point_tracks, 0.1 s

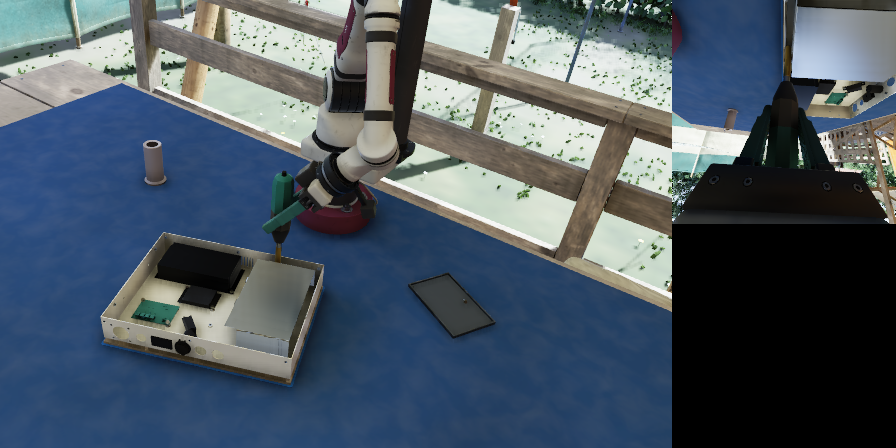R -108 -8 1063, -71 45 54, -26 55 -80, 34. Camera 768, 9 -81 -58
0: (321.3, 185.1, 0.999)
1: (278.6, 210.4, 1.085)
2: (268.3, 227.0, 1.042)

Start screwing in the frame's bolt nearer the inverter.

0: (321.8, 186.4, 0.999)
1: (276.2, 216.5, 1.072)
2: (272.3, 222.7, 1.056)
